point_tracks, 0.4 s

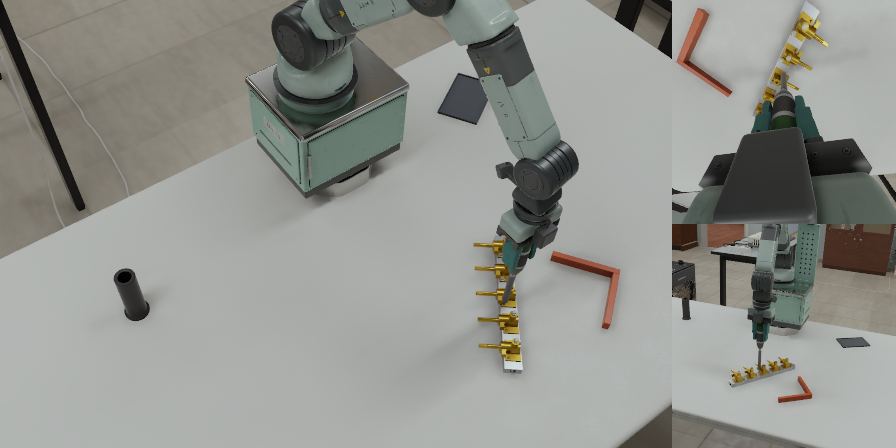R 317 54 1346, 0 61 79, -82 45 -35, 31. Camera 1276, 0 -61 -79
0: (531.5, 210.6, 1.251)
1: (528.8, 247.0, 1.355)
2: (506.8, 260.9, 1.337)

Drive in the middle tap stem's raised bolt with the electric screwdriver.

0: (532.2, 208.6, 1.247)
1: (527.3, 246.5, 1.350)
2: (509.3, 257.9, 1.335)
